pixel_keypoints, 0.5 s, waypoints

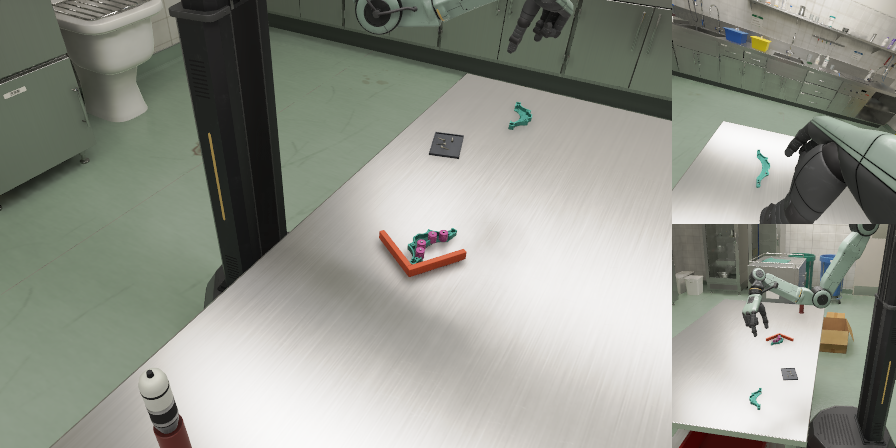R 448 -431 1323, -19 61 77, 76 -41 51, 57, tips 19 4 148, 20 108 150, 7 53 90, -13 48 80. Base. Camera 1542, -1 -78 -63

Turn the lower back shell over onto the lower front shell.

R696273589667337585683324581t500500500i500500500m500500500r500500499 B500500500
